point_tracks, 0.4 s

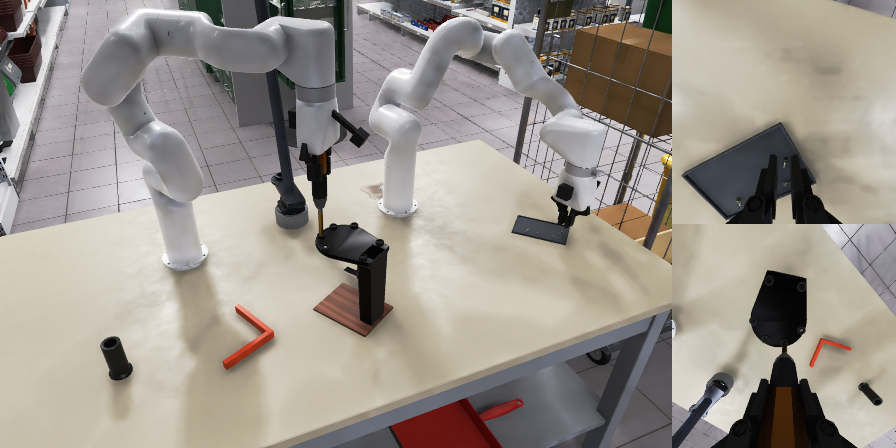R -35 -118 1051, 2 83 55, -45 50 -74, 30. L 654 -17 1448, 2 83 55, 56 45 -70, 13. Camera 856, -3 -83 -55
0: (315.6, 110.0, 0.985)
1: (323.5, 160.7, 1.070)
2: (311.9, 170.9, 1.033)
10: (575.7, 179.8, 1.381)
11: (570.6, 219.6, 1.436)
12: (560.5, 214.5, 1.459)

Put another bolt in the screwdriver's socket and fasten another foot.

0: (315.9, 112.5, 0.989)
1: (322.9, 163.7, 1.070)
2: (313.6, 172.0, 1.040)
